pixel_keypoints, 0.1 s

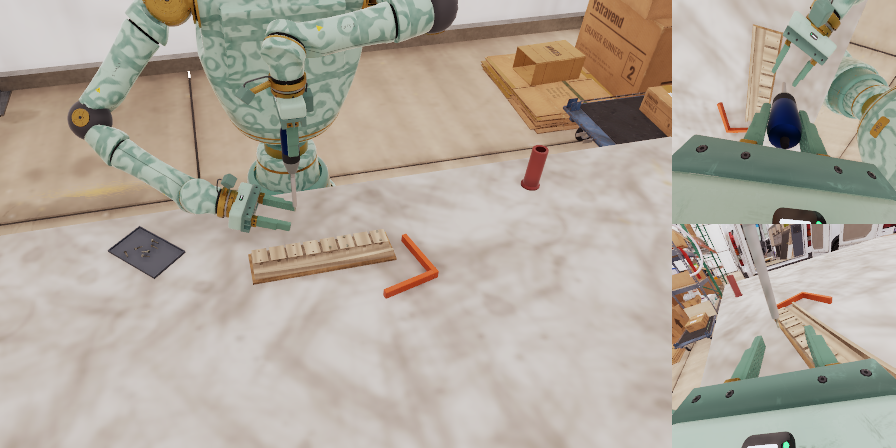R -107 -18 1290, 98 20 4, -11 67 -73, 56. L -90 -161 1158, -1 72 69, -23 -67 70, 37. Base. Camera 1711, 0 -73 -69

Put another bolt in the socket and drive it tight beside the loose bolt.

R410474478462478497461512496 L463307500464376497468396503 B500500500
